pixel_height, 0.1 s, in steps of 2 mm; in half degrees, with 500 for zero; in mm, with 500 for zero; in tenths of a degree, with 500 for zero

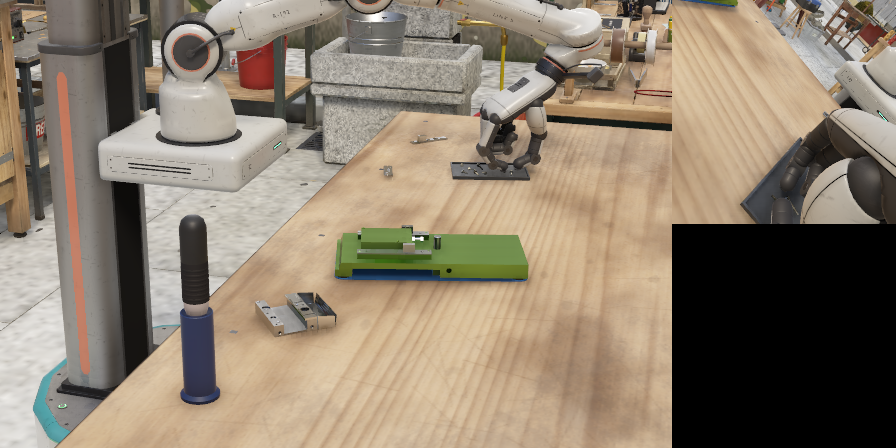R 338 645 2081, -1 100 0, -97 -1 -23, 1, tips 24 50 155, 26 83 157, 9 62 105, -14 57 94, -30 56 85. Base. Camera 1415, 0 34 94, 100 0 0

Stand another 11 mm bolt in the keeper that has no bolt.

R509172383500500499500t500500500i500500500m500499500r500500500l500500500 B500500500
